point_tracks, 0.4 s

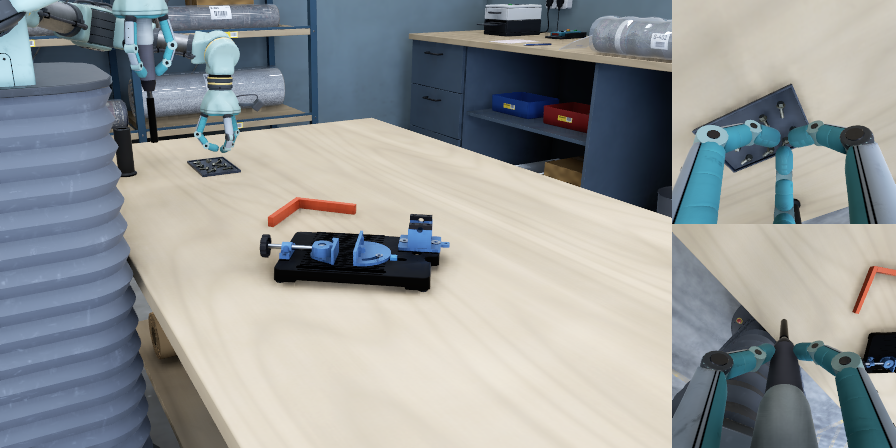R -349 -287 1230, 1 94 35, 74 23 -63, 23, tips 0 -19 146, 17 10 146, -16 10 146. L -279 -177 1628, -2 97 26, 52 23 -82, 11, tips 0 13 133, 12 -6 132, -12 -7 132. Base. Camera 438, -1 -94 -34
0: (138.4, -1.5, 1.189)
1: (139.4, 66.4, 1.244)
2: (152.3, 68.1, 1.217)
3: (0.000, -0.019, 0.146)
4: (0.017, 0.010, 0.146)
5: (-0.016, 0.010, 0.146)
10: (219.4, 100.7, 1.597)
11: (222.8, 151.5, 1.616)
12: (218.0, 149.7, 1.641)
13: (0.000, 0.013, 0.133)
14: (0.012, -0.006, 0.132)
15: (-0.012, -0.007, 0.132)
base: (0.000, 0.000, 0.000)

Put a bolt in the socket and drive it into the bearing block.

0: (138.5, -2.0, 1.188)
1: (141.6, 66.2, 1.239)
2: (150.1, 67.4, 1.221)
3: (0.000, 0.004, 0.132)
4: (-0.015, -0.009, 0.123)
5: (0.016, -0.006, 0.124)
10: (219.8, 106.6, 1.601)
11: (223.4, 157.2, 1.620)
12: (218.5, 155.2, 1.645)
13: (0.000, 0.014, 0.133)
14: (0.012, -0.006, 0.133)
